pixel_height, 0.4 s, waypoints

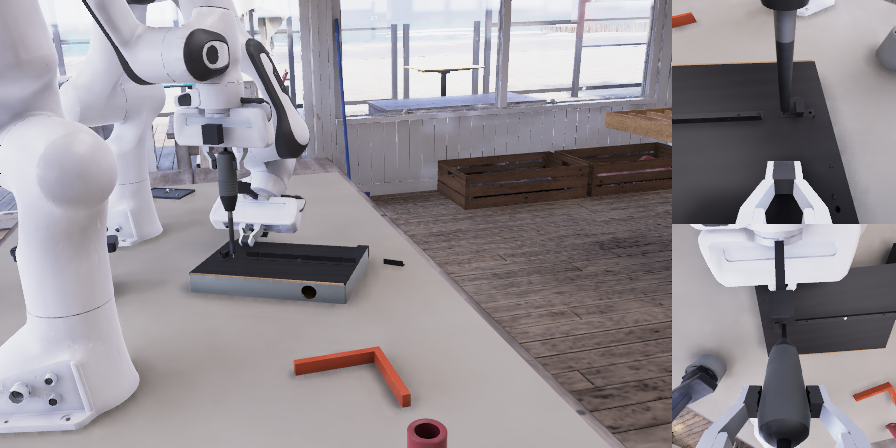R -222 252 1185, 0 100 -1, 94 0 -34, 38. L -204 432 1243, -24 57 -78, -96 0 29, 0. Camera 486, -1 31 95, 100 4 0

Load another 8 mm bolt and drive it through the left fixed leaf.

R224163233501500500462 L246239054500500500503
